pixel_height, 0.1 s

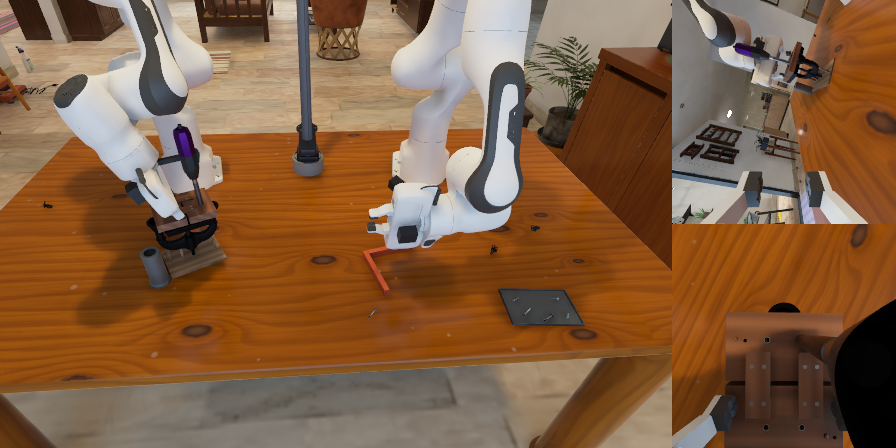R -348 503 695, 31 93 17, 50 -1 -87, 80. L 86 516 651, -99 4 -11, 0 95 31, 36. Camera 669, 1 63 78, 100 -1 0

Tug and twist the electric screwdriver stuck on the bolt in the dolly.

R169199172500500500500 L355218144518496499500
